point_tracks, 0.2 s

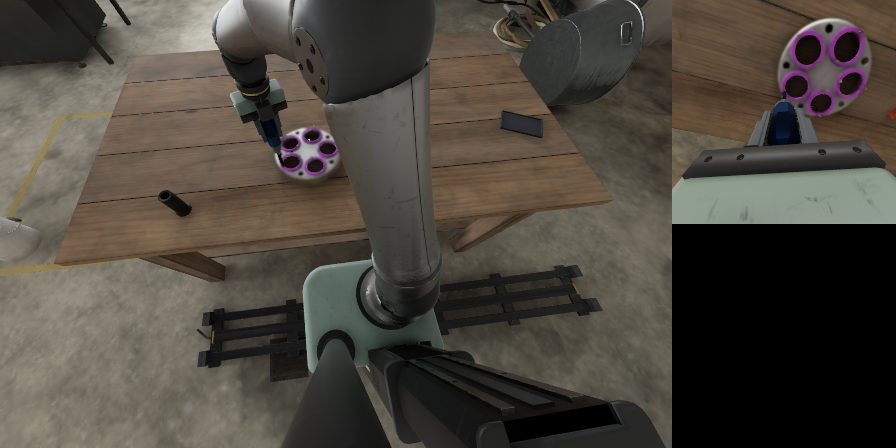R -173 -242 602, 1 41 91, 89 -43 18, 33. Base. Camera 631, 0 -40 -91
0: (255.3, 90.4, 0.492)
1: (261.0, 136.3, 0.597)
2: (279.6, 129.2, 0.606)
base: (0.000, 0.000, 0.000)

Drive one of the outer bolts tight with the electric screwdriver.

0: (255.5, 92.0, 0.494)
1: (262.7, 136.7, 0.600)
2: (277.8, 131.1, 0.608)
